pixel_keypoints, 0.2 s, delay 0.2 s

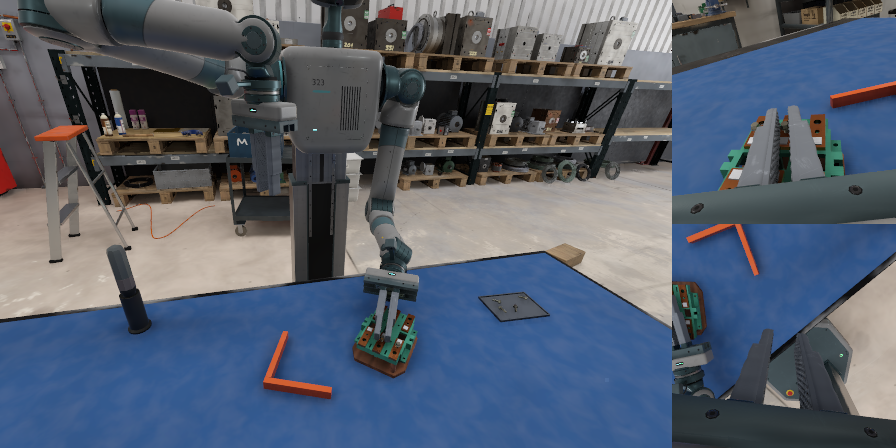R -140 -77 630, -3 90 44, -82 -28 51, 24. L 99 230 640, -26 58 -77, -97 -13 23, 11. Base. Camera 551, 4 -90 -44

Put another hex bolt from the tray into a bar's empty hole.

R428354500 L552598501534658505556664499 B500500500
